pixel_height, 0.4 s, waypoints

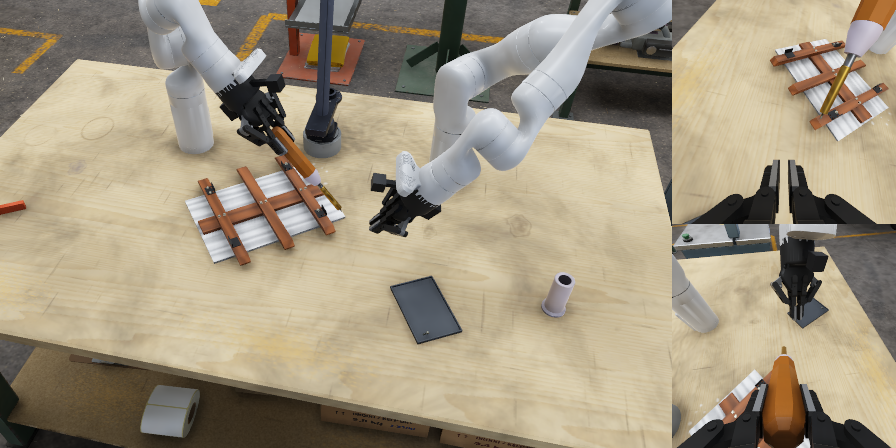R -107 738 963, 60 77 -20, -34 2 -94, 30. L 90 864 860, -56 81 18, 5 -19 98, 8. Camera 1014, 0 71 70, 100 0 0

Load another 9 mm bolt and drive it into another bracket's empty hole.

R278103298510499529470 L386229149524459483501
